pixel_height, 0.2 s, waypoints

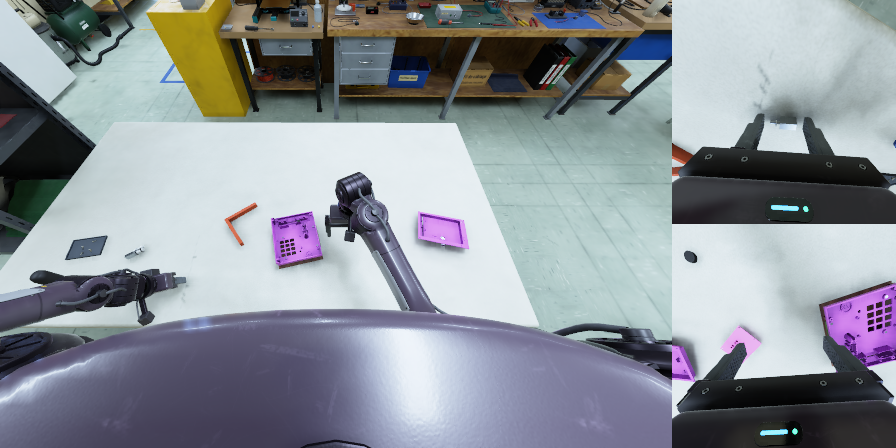R 41 614 321, 0 100 0, -100 0 0, 110. L -537 737 198, -10 94 33, -96 -1 -28, 55. Base. Head 0 60. Camera 755, 0 87 50, 100 0 0

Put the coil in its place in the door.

R348232141 L172282014500501499500 E500500
